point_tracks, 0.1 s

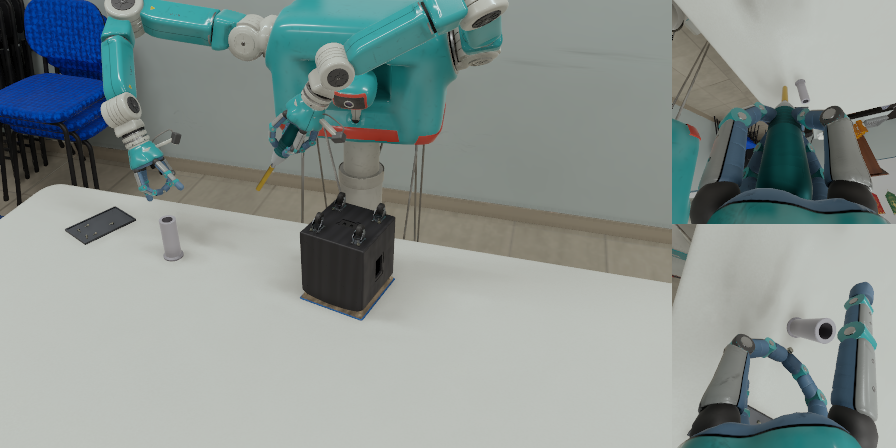R -412 -74 1587, 40 89 23, -64 45 -63, 0, tips 0 -5 111, 84 0 118, 0 6 111, -75 0 122. L -105 -164 1391, -48 63 60, 12 73 -67, 26, tips 0 20 122, 20 0 122, 0 -20 122, -21 0 122. Base. Camera 1693, -1 -84 -55
0: (139.3, 146.4, 1.560)
1: (166.1, 190.5, 1.593)
2: (159.4, 194.0, 1.581)
3: (0.000, -0.005, 0.111)
4: (0.084, 0.000, 0.118)
5: (0.000, 0.006, 0.111)
6: (-0.075, 0.000, 0.122)
10: (311.1, 102.3, 1.319)
11: (285.5, 152.1, 1.376)
12: (284.0, 137.8, 1.407)
13: (0.000, 0.020, 0.122)
14: (0.020, 0.000, 0.122)
15: (0.000, -0.020, 0.122)
16: (-0.021, 0.000, 0.122)
base: (0.000, 0.000, 0.000)

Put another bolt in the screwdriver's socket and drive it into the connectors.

0: (152.3, 151.4, 1.551)
1: (182.0, 194.4, 1.574)
2: (175.3, 198.0, 1.561)
3: (0.000, 0.002, 0.106)
5: (0.000, -0.006, 0.101)
10: (304.1, 114.0, 1.337)
11: (270.6, 154.3, 1.397)
12: (271.5, 144.3, 1.418)
13: (0.000, -0.010, 0.101)
14: (-0.021, 0.004, 0.086)
15: (0.001, 0.019, 0.090)
16: (0.020, 0.004, 0.086)
